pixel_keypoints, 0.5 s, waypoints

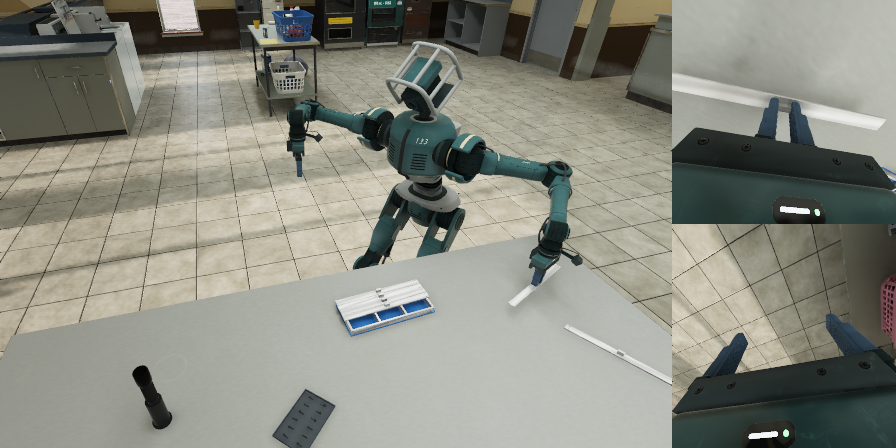R -151 -234 1633, -1 82 57, 10 57 -82, 110. L 688 194 1356, 0 82 57, -78 36 -52, 17. Base. Camera 999, 0 -82 -57

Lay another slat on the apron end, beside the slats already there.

R461373500 L655552473646594478649591471
